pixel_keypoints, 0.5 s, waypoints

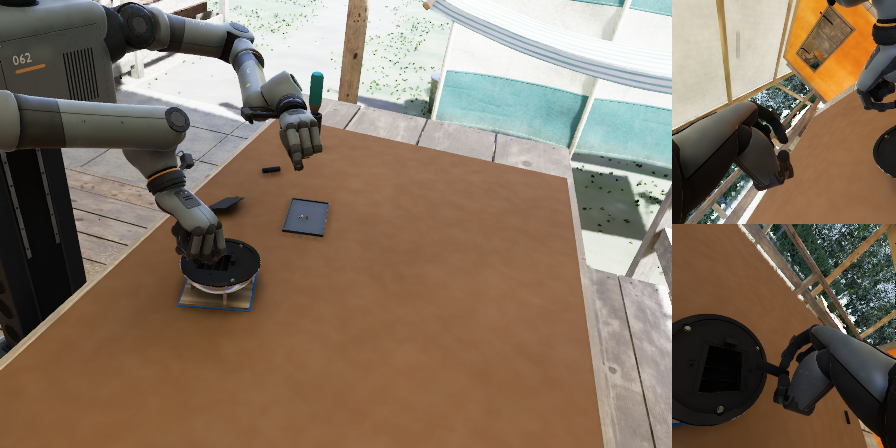R -244 68 959, -12 93 34, 86 27 -43, 2, tips 18 32 107, 25 56 109, 6 45 63, -14 42 56. L -67 -105 1048, 20 98 -7, -24 12 96, 1, tips 17 -34 108, 25 -59 109, 6 -44 75, -13 -40 67. Base. Camera 1478, 10 -83 -55

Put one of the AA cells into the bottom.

R386460527379553520388556526t501504499i499495497m500500501r500499501 L453329500464418497466416502t500500500i500500500m500500500r500500500 B500500499
